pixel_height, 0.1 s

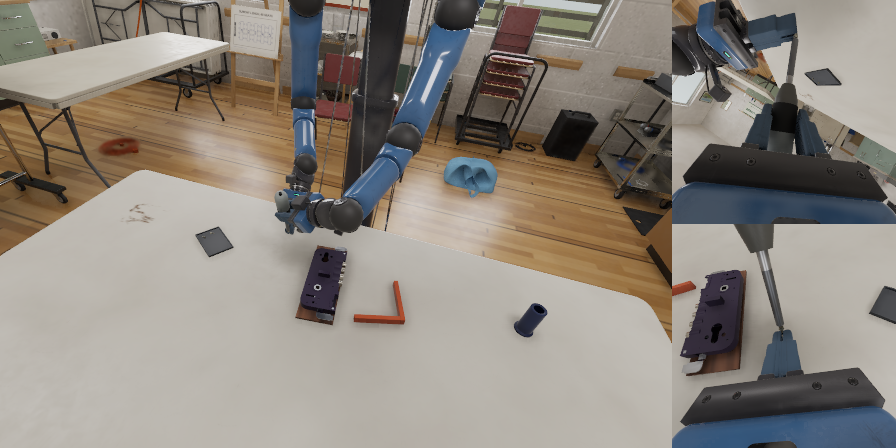R -87 663 760, -15 57 -81, -99 -2 16, 2. L -90 536 689, -67 45 59, -46 37 -81, 34. Base. Camera 724, 5 64 77, 100 -8 0

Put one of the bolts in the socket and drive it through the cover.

R289228065499500500498 L285209189500500500490 B500500500
